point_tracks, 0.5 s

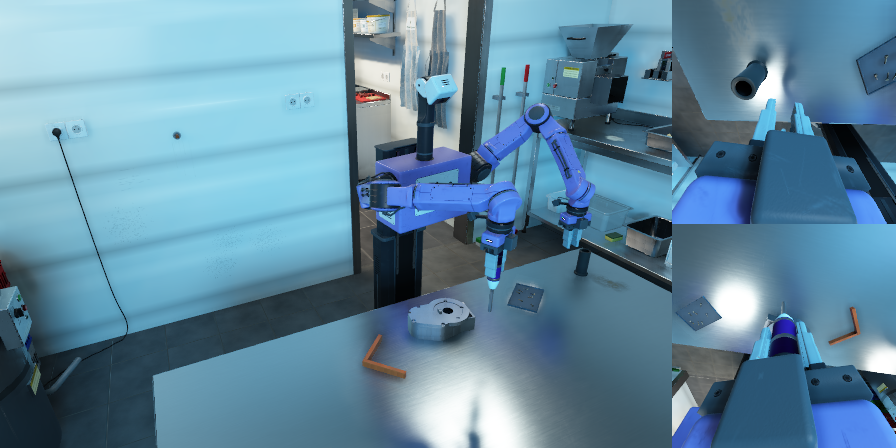R 434 123 1245, 6 90 44, -71 34 -61, 35. L 863 71 1673, 6 90 43, -97 15 -18, 25. Base. Camera 964, -5 -90 -43
0: (498.0, 229.0, 1.193)
1: (498.5, 264.1, 1.262)
2: (488.5, 272.2, 1.228)
10: (575.1, 212.5, 1.621)
11: (564.4, 243.3, 1.669)
12: (575.1, 241.3, 1.677)
base: (0.000, 0.000, 0.000)

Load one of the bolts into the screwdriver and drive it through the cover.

0: (487.8, 230.4, 1.198)
1: (490.4, 264.8, 1.266)
2: (481.7, 272.1, 1.240)
10: (573.4, 213.9, 1.618)
11: (563.1, 244.4, 1.666)
12: (573.4, 243.4, 1.668)
base: (0.000, 0.000, -0.001)
